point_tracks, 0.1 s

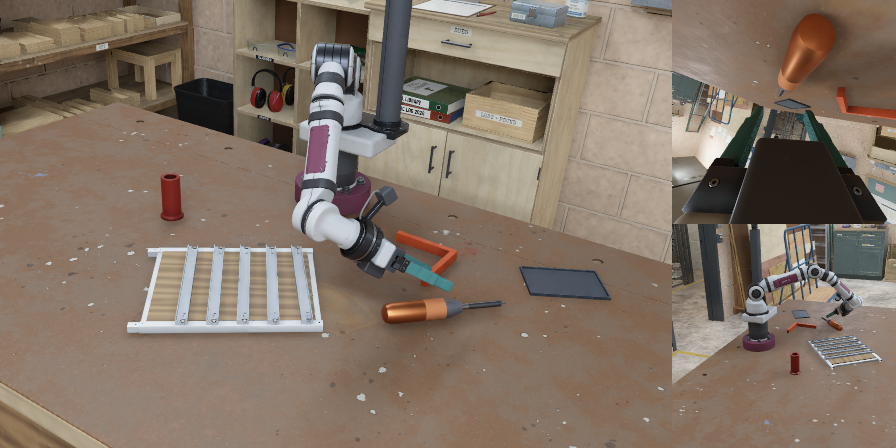R 162 87 1179, 79 40 46, -37 -30 88, 60. Camera 690, 6 -89 -46
0: (377.7, 248.1, 1.124)
1: (445.2, 284.6, 1.144)
2: (421.6, 267.2, 1.215)

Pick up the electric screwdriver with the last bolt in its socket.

0: (369.3, 258.3, 1.127)
1: (436.7, 296.0, 1.144)
2: (418.5, 272.0, 1.213)
